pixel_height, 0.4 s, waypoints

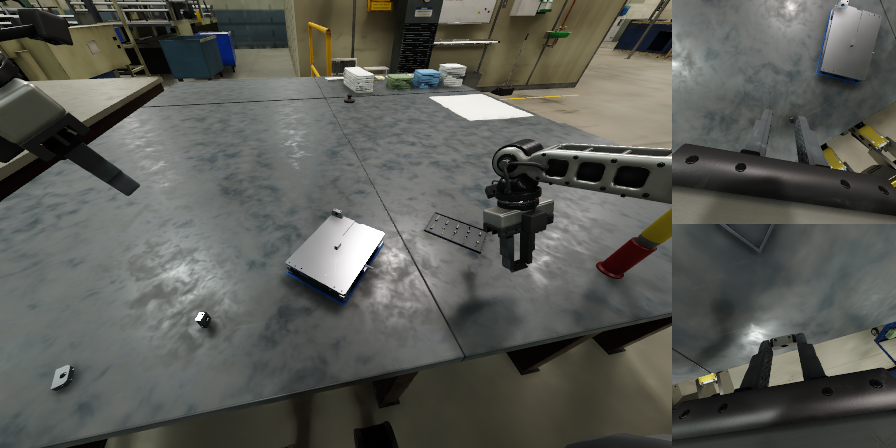R 378 385 311, 23 89 -40, 96 -14 24, 31. L -286 164 266, 18 94 29, 85 0 -53, 30. Base. Head -10 42. Camera 458, 0 67 74, 100 0 0

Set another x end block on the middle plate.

R459239096551525497469 L117179294 B500500500
